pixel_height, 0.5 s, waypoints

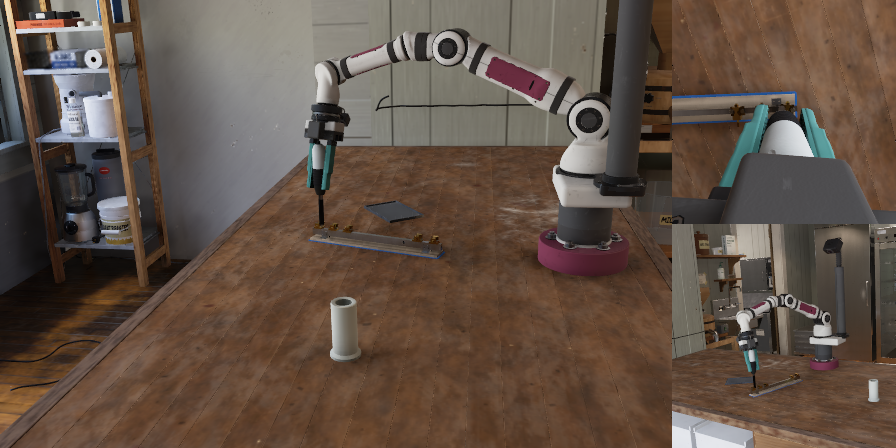R -55 383 1480, -16 96 -22, -81 0 58, 30. Camera 516, -1 31 95, 100 4 0

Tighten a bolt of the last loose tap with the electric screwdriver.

R318185127500500500470
